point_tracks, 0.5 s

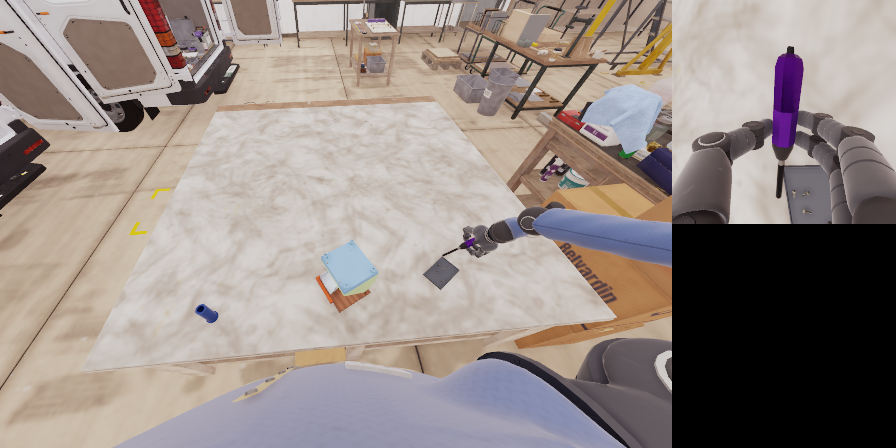R 612 88 1024, 11 24 96, 42 87 -27, 24, tips 0 -23 176, 15 23 177, -15 22 178. Base. Head -4 51. Camera 955, -1 -62 -78
0: (482.6, 237.5, 0.908)
1: (466.1, 238.0, 1.030)
2: (471.6, 246.5, 1.018)
3: (0.000, -0.023, 0.176)
4: (0.015, 0.023, 0.177)
5: (-0.015, 0.022, 0.178)
base: (0.000, 0.000, 0.000)
head: (-0.066, 0.896)

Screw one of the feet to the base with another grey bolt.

0: (482.9, 241.5, 0.927)
1: (466.6, 242.7, 1.047)
2: (470.7, 247.9, 1.040)
3: (0.000, 0.005, 0.164)
4: (0.015, 0.001, 0.169)
5: (-0.015, -0.004, 0.167)
